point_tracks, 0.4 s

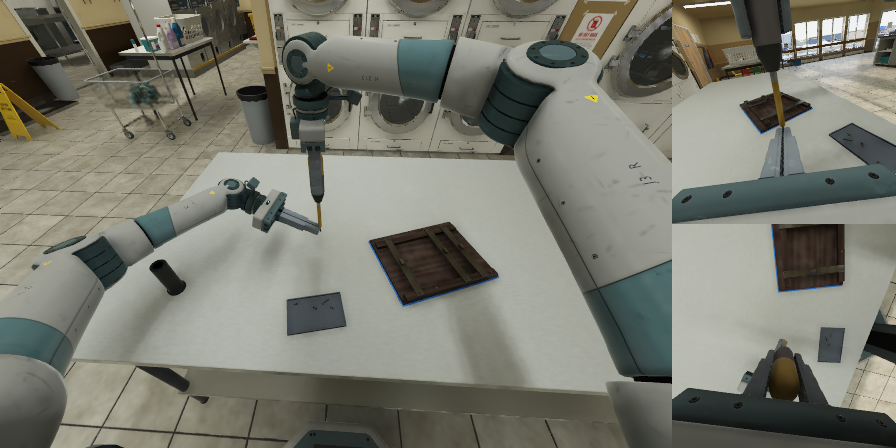R -46 -97 602, 0 72 70, 5 69 -72, 35. L -58 14 714, 92 38 7, -23 68 -70, 2. Base. Camera 619, 0 -72 -70
0: (312.8, 136.0, 0.519)
1: (316.1, 177.0, 0.622)
2: (316.0, 190.0, 0.583)
10: (276.3, 211.8, 0.706)
11: (313.8, 230.4, 0.707)
12: (316.0, 225.2, 0.722)
base: (0.000, 0.000, 0.000)

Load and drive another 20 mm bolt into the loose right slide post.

0: (312.9, 136.2, 0.519)
1: (316.1, 178.2, 0.619)
2: (316.0, 188.9, 0.586)
10: (276.2, 211.6, 0.706)
11: (313.9, 229.9, 0.706)
12: (315.9, 225.1, 0.720)
